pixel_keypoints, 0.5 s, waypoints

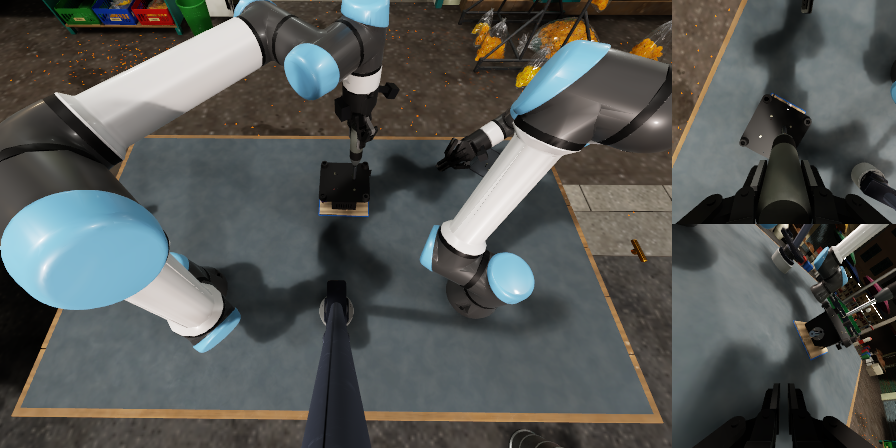R 380 -210 927, -80 52 30, -60 -65 -47, 8. L 54 -225 669, 2 42 91, 46 80 -38, 36. Camera 842, 0 -43 -90

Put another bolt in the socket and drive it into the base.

R646376491616414515612406503 L497314487502384491494365487
